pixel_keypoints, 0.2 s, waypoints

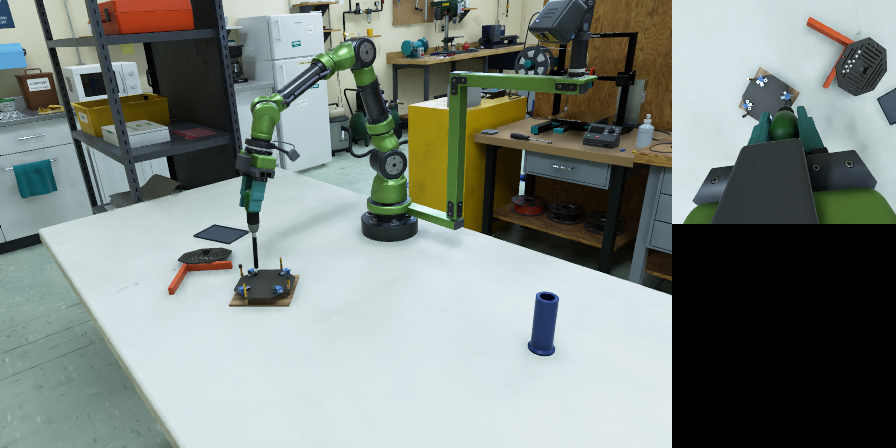R -204 -47 1150, -19 96 19, -60 -27 76, 37. Camera 590, -6 -92 -38

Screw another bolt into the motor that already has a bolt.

R422396500416471513413468488
